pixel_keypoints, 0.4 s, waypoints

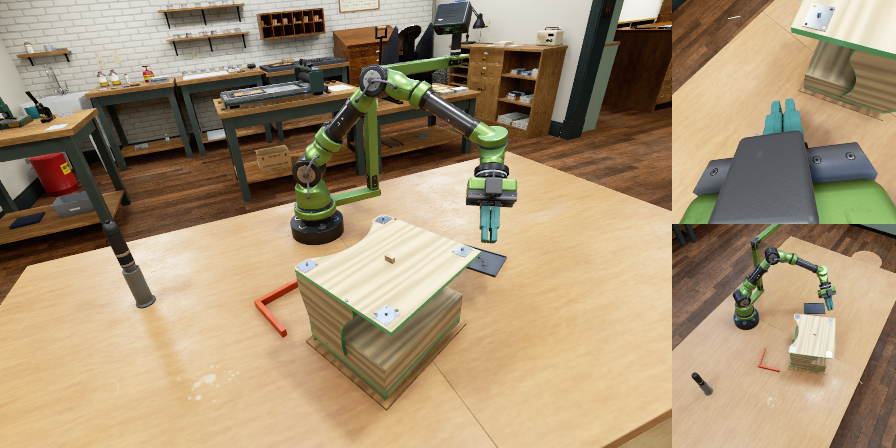R 320 26 734, -14 96 -23, -96 -7 27, 6. Camera 1350, -9 -86 -50

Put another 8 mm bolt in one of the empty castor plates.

R665430425648505405638501412
